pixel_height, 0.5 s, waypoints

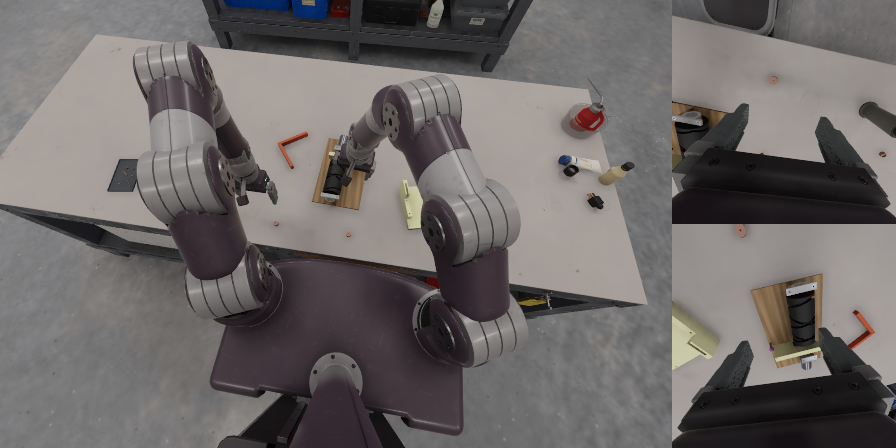R 49 732 497, -9 97 21, -97 -13 19, 92. L -243 766 424, 1 100 -2, -99 1 16, 94. Base. Camera 922, 0 92 40, 100 0 0

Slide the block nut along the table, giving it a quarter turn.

R339163111514503508494 L258197152501500501500
